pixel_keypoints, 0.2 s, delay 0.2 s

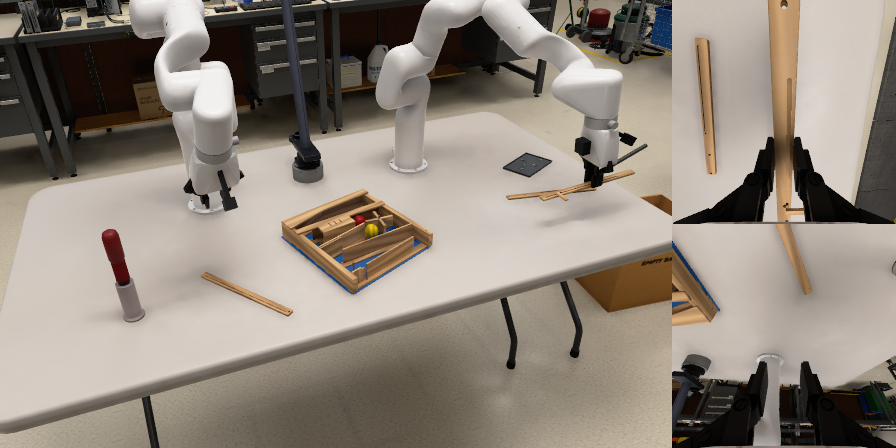R -275 -66 1258, -16 56 81, -88 29 -38, 35. L 682 -127 1467, 15 83 55, 28 49 -82, 19. Camera 833, -4 -84 -53

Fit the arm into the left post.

R397438489425455495402455517 L726354473735420468732413463
